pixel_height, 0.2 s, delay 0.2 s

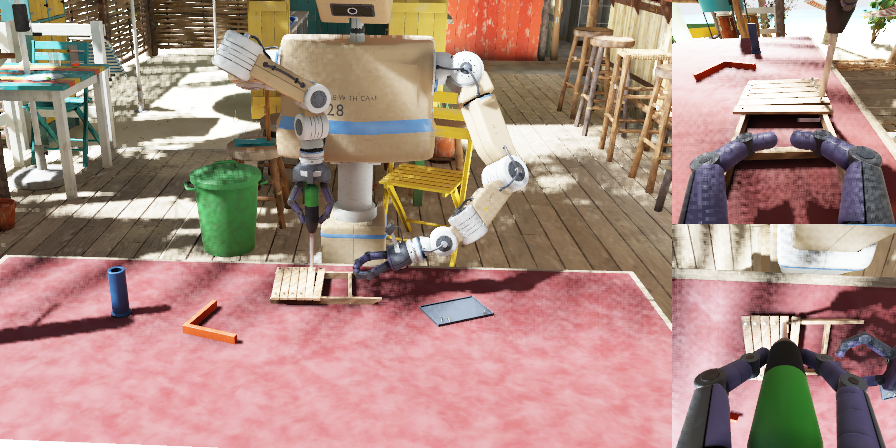R -58 661 1686, -1 100 -3, 100 1 -5, 28, tips 0 -22 145, 0 23 146. L 45 774 1614, -94 35 1, 1 0 100, 12, tips 0 14 130, 0 -14 130. Base. Camera 828, 0 37 93, 100 0 0

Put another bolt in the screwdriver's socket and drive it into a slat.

R311218164500500500485t500527487i500461479 L352270054500500500501t500500500i500500500 B500500500
